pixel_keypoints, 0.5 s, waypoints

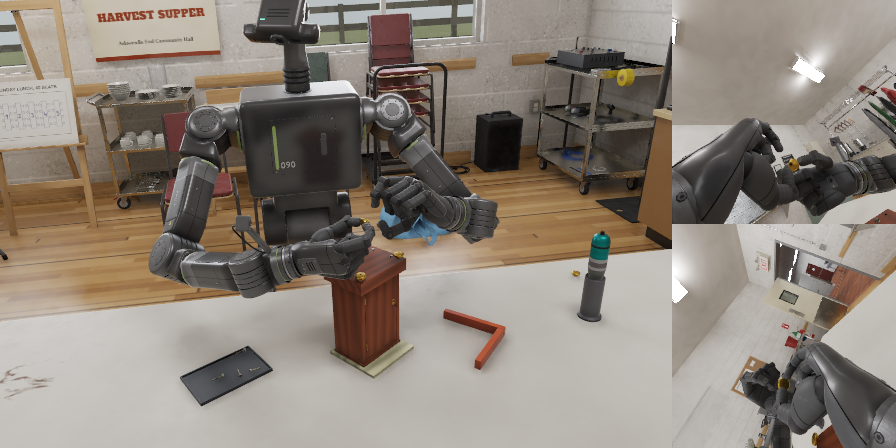R 54 -3 891, 78 -55 29, 51 30 -81, 6, tips 18 32 106, 18 61 107, 6 45 62, -10 43 56, -22 42 51. L 64 -11 892, -83 47 -30, 29 82 49, 16, tips 18 -25 107, 17 -68 108, 6 -44 74, -10 -41 66, -21 -39 59. Base. Camera 654, -5 -92 -40

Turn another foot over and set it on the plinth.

R470524497519503541527505548t501504498i501497499m500499501r500500500l500500500 L664431585619493593615471594t500499500i500500500m500500499l499499500 B500500500
